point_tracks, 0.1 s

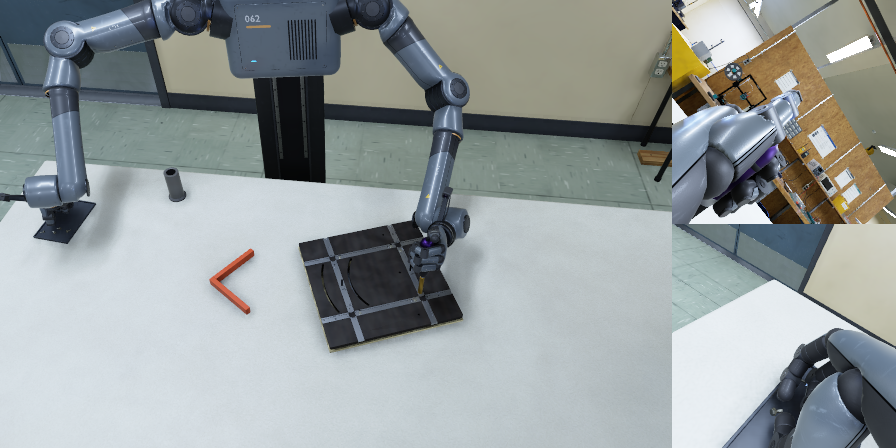R -744 -18 1498, -26 69 68, -5 -71 70, 2, tips 17 33 107, 25 60 109, 6 44 75, -13 40 67. L 140 53 1193, -92 8 -38, -36 -53 77, 0, tips 70 -93 79, 25 -47 84, 6 -36 73, -13 -37 73. Base. Camera 1087, 0 -69 -73
0: (50.0, 182.8, 1.417)
1: (52.1, 219.3, 1.490)
2: (54.6, 213.3, 1.506)
3: (0.017, 0.033, 0.107)
4: (0.025, 0.060, 0.109)
5: (0.006, 0.044, 0.075)
6: (-0.013, 0.040, 0.067)
10: (449.9, 243.0, 1.238)
11: (399.5, 245.7, 1.200)
12: (403.8, 251.1, 1.185)
13: (0.070, -0.093, 0.079)
14: (0.025, -0.047, 0.084)
15: (0.006, -0.036, 0.073)
16: (-0.013, -0.037, 0.073)
base: (0.000, 0.000, 0.000)

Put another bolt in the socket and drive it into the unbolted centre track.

0: (50.8, 184.0, 1.420)
1: (52.9, 220.3, 1.493)
2: (55.4, 214.3, 1.509)
3: (0.017, 0.033, 0.108)
4: (0.025, 0.059, 0.109)
6: (-0.013, 0.040, 0.066)
10: (450.0, 244.8, 1.244)
11: (400.1, 247.7, 1.206)
12: (404.4, 253.2, 1.191)
13: (0.067, -0.095, 0.079)
14: (0.025, -0.046, 0.081)
15: (0.006, -0.037, 0.069)
16: (-0.013, -0.038, 0.068)
